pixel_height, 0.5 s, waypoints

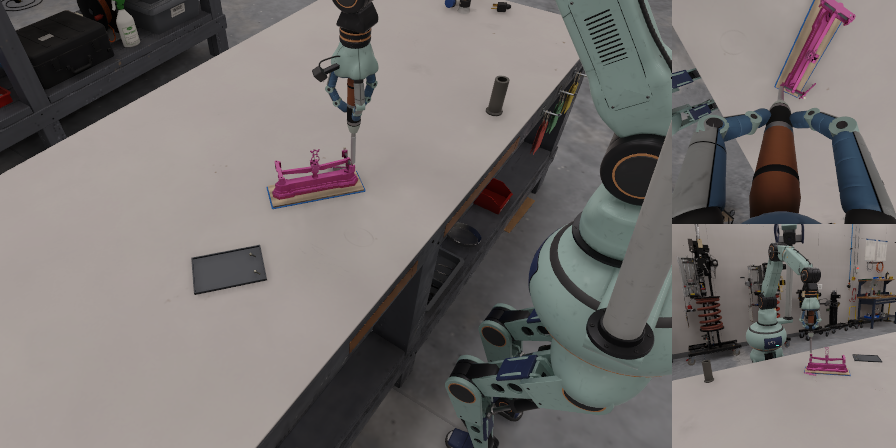R 33 605 908, 0 100 1, -19 -1 98, 23, tips 0 -25 144, 15 7 142, -15 7 142. Base. Camera 836, 0 73 69, 100 1 0

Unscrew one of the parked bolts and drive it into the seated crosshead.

R350109230500397500485t499528484i487486490m519479483 B500500500
